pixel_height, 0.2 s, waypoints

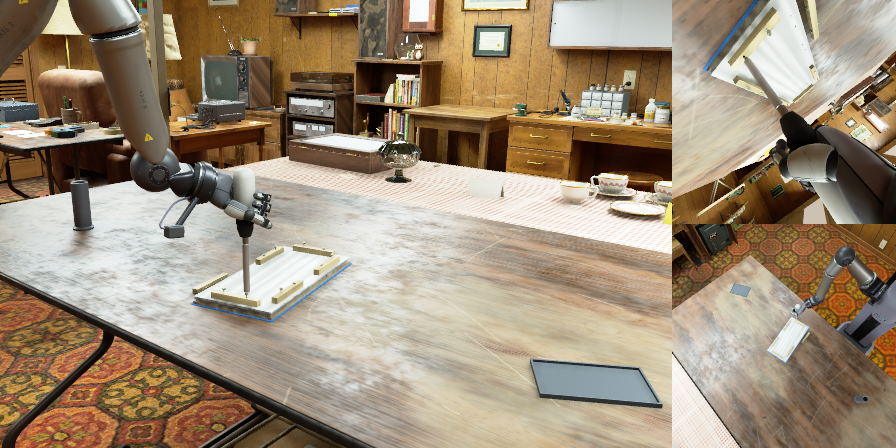R -89 267 984, 97 20 -16, 7 39 92, 0, tips 31 55 86, 17 30 60, 5 28 61, -8 28 59. Base. Camera 438, 0 27 96, 100 -1 0

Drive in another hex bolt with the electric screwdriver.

R277216166500500500500t497505497i501508487m500508481r501507478 B500500500
